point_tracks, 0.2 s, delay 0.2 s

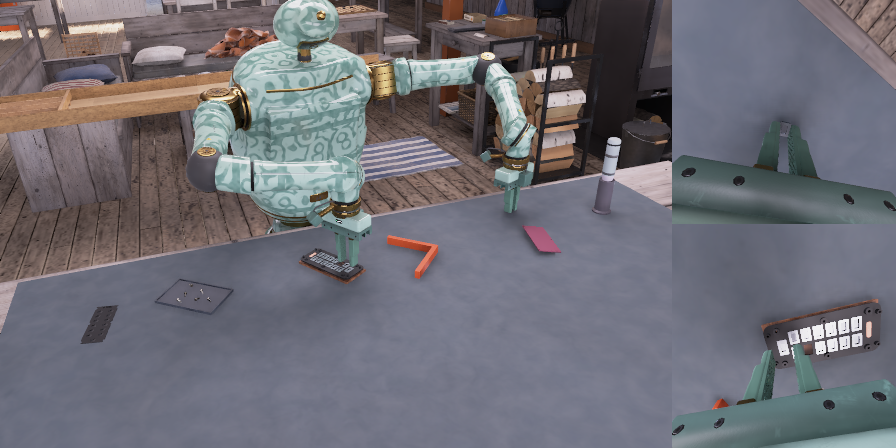R 28 79 1340, 5 88 47, -76 -27 59, 24. L 483 -48 1596, 5 88 47, 78 -33 54, 12. Base. Camera 1503, -5 -88 -47
0: (344.7, 210.9, 1.283)
1: (354.3, 260.0, 1.327)
2: (339.6, 254.1, 1.353)
10: (514.1, 165.4, 1.540)
11: (513.2, 203.8, 1.605)
12: (506.1, 207.5, 1.588)
base: (0.000, 0.000, 0.000)

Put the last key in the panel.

0: (342.5, 211.0, 1.282)
1: (352.2, 260.2, 1.326)
2: (337.4, 254.3, 1.352)
10: (514.4, 163.7, 1.537)
11: (513.2, 202.5, 1.602)
12: (506.8, 205.7, 1.586)
